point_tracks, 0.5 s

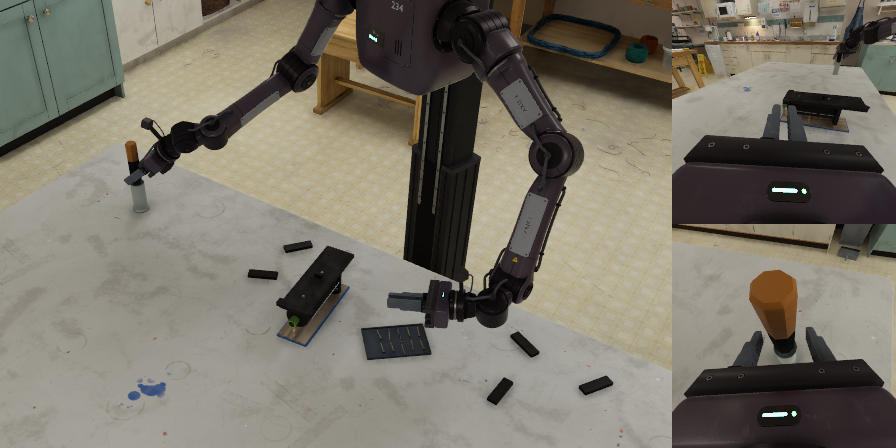R -550 -139 2163, -76 41 51, 20 -59 78, 62. L 124 164 1701, -98 -6 21, 21 -51 83, 10. Base. Camera 1332, 1 -79 -61
0: (162.1, 151.9, 2.103)
1: (127.7, 180.2, 2.132)
2: (139.5, 164.0, 2.195)
10: (448.7, 303.7, 1.676)
11: (393.5, 295.3, 1.714)
12: (391.4, 303.5, 1.689)
base: (0.000, 0.000, 0.000)

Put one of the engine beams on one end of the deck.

0: (166.6, 150.2, 2.096)
1: (131.9, 178.7, 2.125)
2: (143.6, 162.5, 2.189)
10: (448.6, 303.6, 1.676)
11: (393.5, 295.3, 1.714)
12: (391.4, 303.5, 1.689)
base: (0.000, 0.000, -0.001)
